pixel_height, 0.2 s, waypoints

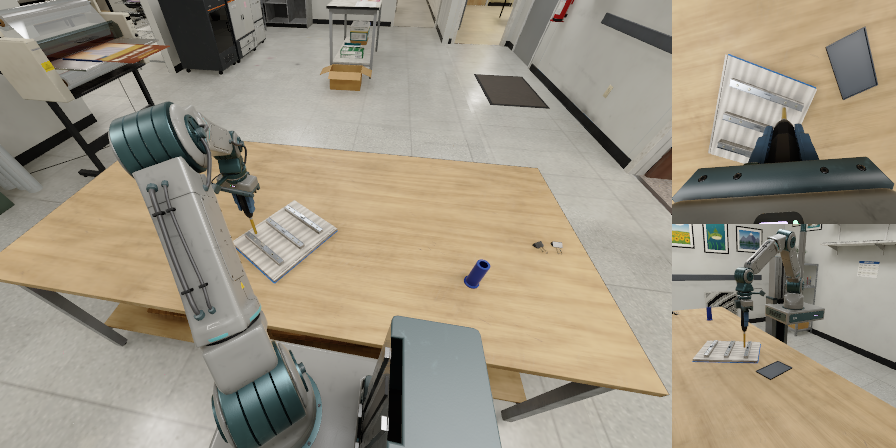R -290 601 638, 1 100 -1, -96 1 29, 29. Base. Head -80 47. Camera 785, 0 73 68, 100 0 0

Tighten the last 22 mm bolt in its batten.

R245207181500501501490 B500500500
